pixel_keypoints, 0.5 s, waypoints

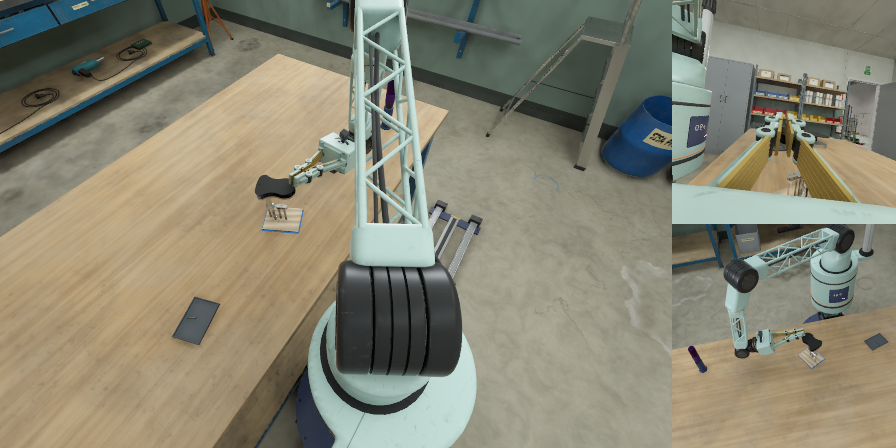R -111 -132 879, -59 50 -63, -79 -50 35, 6. Base. Camera 825, 0 -58 -82

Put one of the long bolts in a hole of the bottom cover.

R486408501466436498455426504
